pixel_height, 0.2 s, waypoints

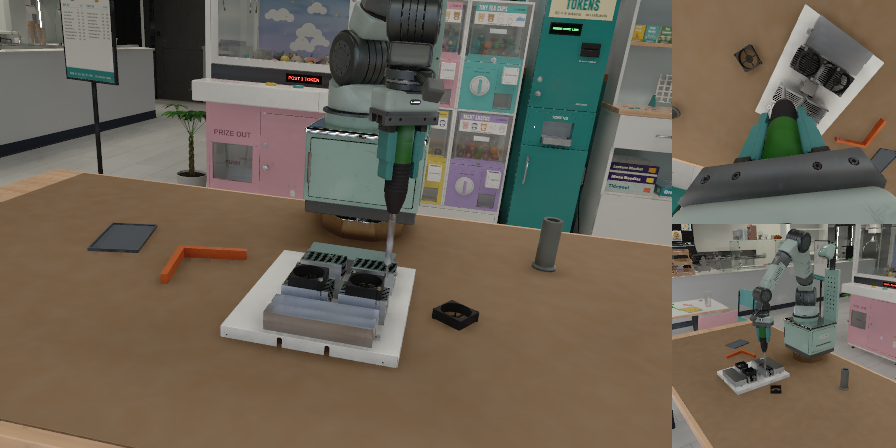R 110 194 827, 0 100 0, -89 0 -45, 37. Camera 428, 2 33 94, 100 -7 0

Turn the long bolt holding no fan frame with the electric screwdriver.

R397169234500495500463
